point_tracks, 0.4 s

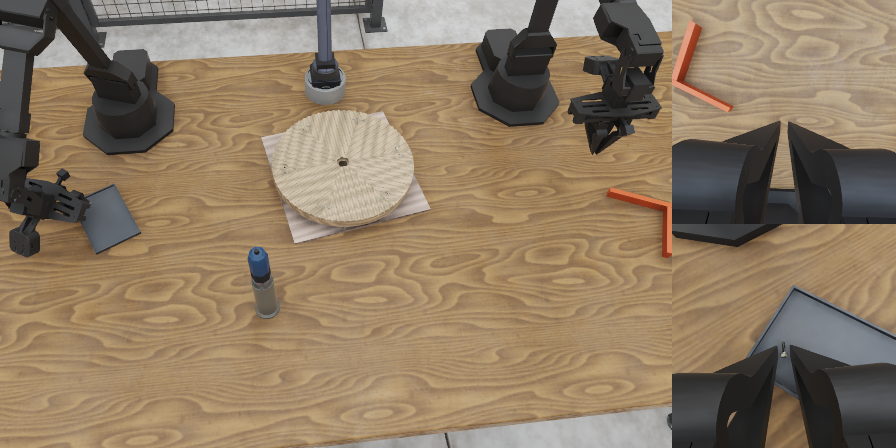R -528 -43 1155, 20 6 98, 92 34 -21, 10. L 488 -145 1046, -1 62 78, -99 8 -7, 6. Camera 1744, 2 -55 -84
0: (39.6, 196.3, 1.038)
1: (75.1, 200.0, 1.158)
2: (87.0, 204.8, 1.152)
10: (620.1, 94.8, 0.953)
11: (587.4, 146.5, 1.045)
12: (600.8, 145.6, 1.047)

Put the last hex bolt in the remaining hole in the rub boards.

0: (43.3, 198.0, 1.048)
1: (78.2, 201.4, 1.169)
2: (90.0, 206.2, 1.162)
10: (620.1, 95.0, 0.952)
11: (587.3, 146.6, 1.046)
12: (600.7, 145.7, 1.047)
